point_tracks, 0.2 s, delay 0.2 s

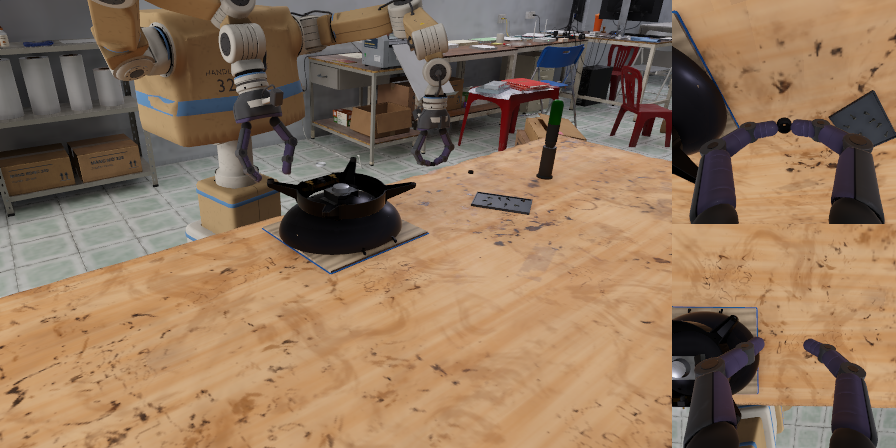R -122 -101 953, 20 97 16, -80 26 -54, 46, tips 0 -31 146, 0 31 147. L 249 -150 1311, 2 94 35, 89 -17 43, 13, tips 0 16 130, 0 -14 130. Base. Camera 542, 0 -90 -43
0: (255.9, 105.9, 0.934)
1: (285.4, 166.2, 0.971)
2: (255.0, 173.3, 0.935)
3: (0.000, -0.031, 0.146)
4: (0.000, 0.031, 0.147)
10: (433.2, 118.4, 1.270)
11: (435.9, 164.4, 1.318)
12: (425.7, 165.9, 1.304)
13: (0.000, 0.016, 0.130)
14: (0.000, -0.014, 0.130)
base: (0.000, 0.000, 0.000)

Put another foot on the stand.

0: (255.7, 106.1, 0.934)
1: (285.3, 166.4, 0.971)
2: (254.8, 173.5, 0.935)
10: (424.0, 114.8, 1.197)
11: (428.2, 164.3, 1.237)
12: (417.1, 165.4, 1.229)
13: (0.000, 0.014, 0.130)
14: (0.000, -0.012, 0.130)
